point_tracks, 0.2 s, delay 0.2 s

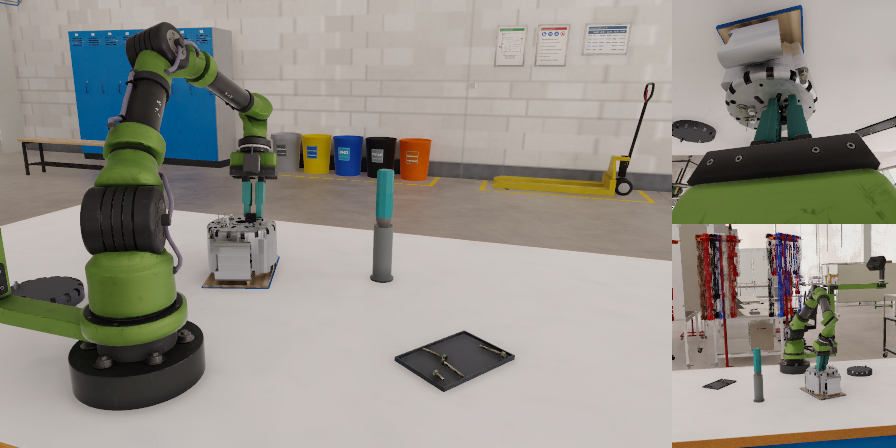R -174 -25 1081, -1 100 -8, 100 1 0, 14. Camera 383, 1 -97 -26
0: (253.6, 154.6, 1.091)
1: (244.2, 210.8, 1.081)
2: (260.5, 211.0, 1.081)

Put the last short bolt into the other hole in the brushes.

0: (252.9, 146.1, 1.083)
1: (237.4, 202.7, 1.076)
2: (266.2, 202.9, 1.076)
